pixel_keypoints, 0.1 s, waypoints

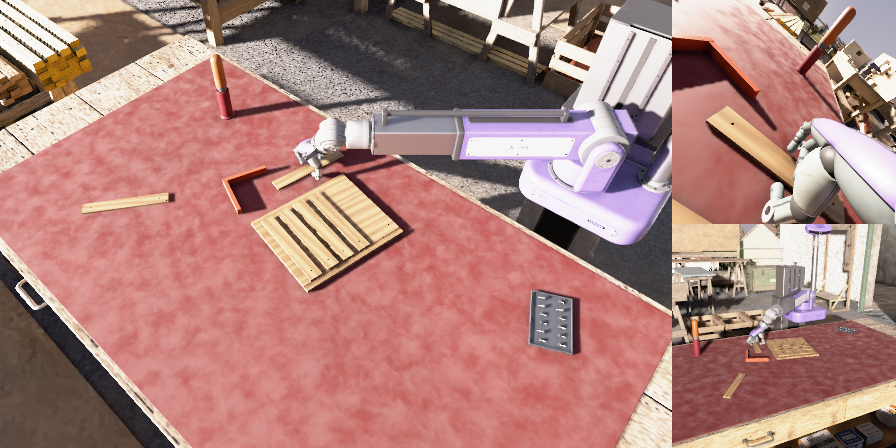R -79 -158 1537, 3 66 75, -59 -60 55, 25, tips 16 18 106, 17 78 105, 6 36 87, -9 31 78, -18 32 70. Base. Camera 1092, 0 -63 -77

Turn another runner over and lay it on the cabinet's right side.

R469374502476425504469416500t500500500i500500500m500500500r500500500l500500499 B500500500
